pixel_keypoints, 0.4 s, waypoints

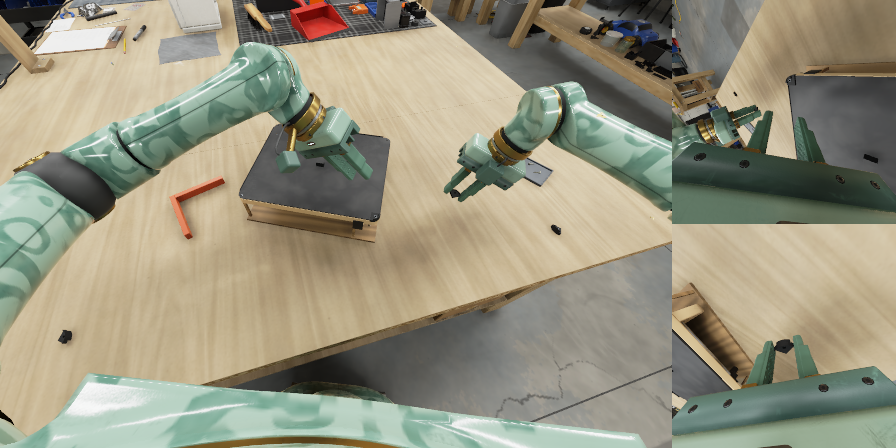R 266 -72 575, -31 49 82, 87 50 3, 26. L 39 -96 476, 63 48 61, -65 -10 76, 32. Base. Camera 1278, 0 -55 -84

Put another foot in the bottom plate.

R651383464587428424597436465 L438351581498402492508376480
